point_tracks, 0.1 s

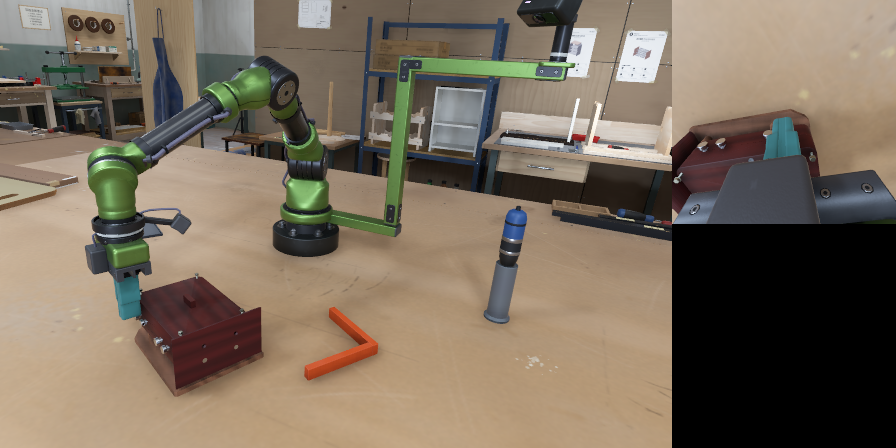R -323 133 694, -5 94 35, -66 -29 70, 0. Camera 450, 5 -94 -35
0: (119.9, 236.9, 0.652)
1: (130.8, 310.7, 0.687)
2: (126.6, 305.2, 0.701)

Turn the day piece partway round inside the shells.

0: (120.7, 238.7, 0.651)
1: (131.5, 312.6, 0.686)
2: (127.2, 307.1, 0.699)
